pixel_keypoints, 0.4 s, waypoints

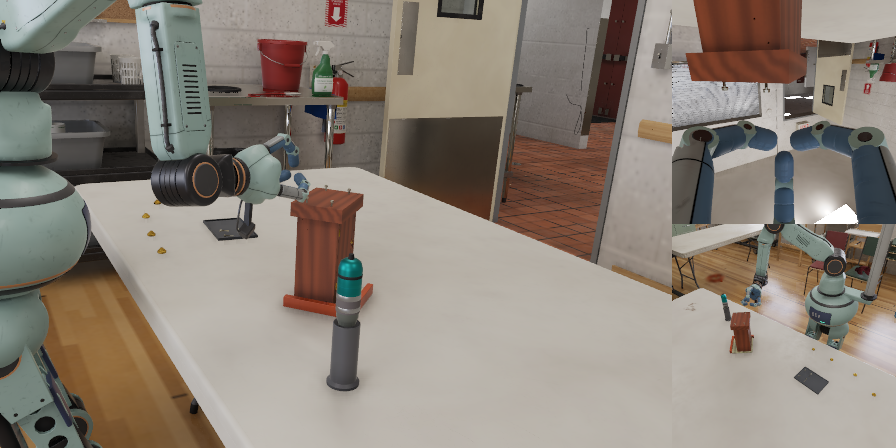R -69 -90 1109, 55 -12 82, -66 -67 34, 15, tips 0 -16 132, 13 8 132, -13 8 133. Base. Camera 494, 6 -95 -29

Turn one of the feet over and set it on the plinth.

R406401543441411555434402548t500509495i489494493m512493493 B500500500
